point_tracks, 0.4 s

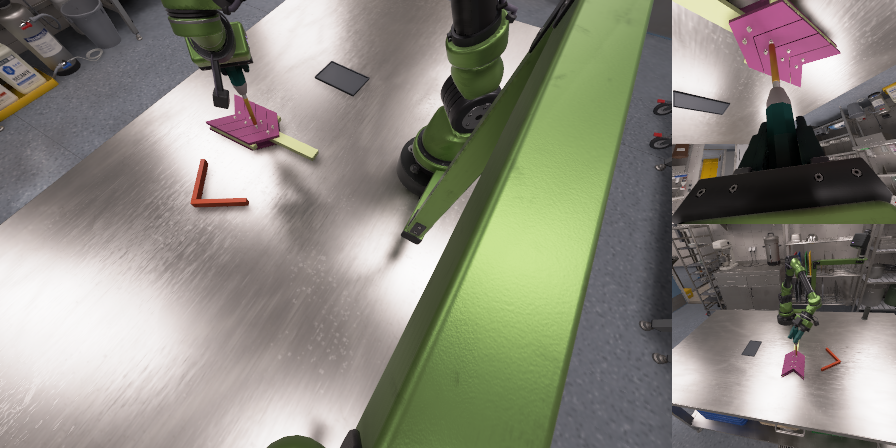R -218 -339 512, -16 -30 94, -97 21 -9, 35. Camera 1282, 0 -40 -92
0: (215.3, 41.0, 0.399)
1: (245.7, 62.0, 0.514)
2: (219.8, 65.9, 0.509)

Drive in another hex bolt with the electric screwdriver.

0: (216.5, 44.1, 0.402)
1: (238.8, 65.6, 0.516)
2: (228.6, 67.1, 0.514)
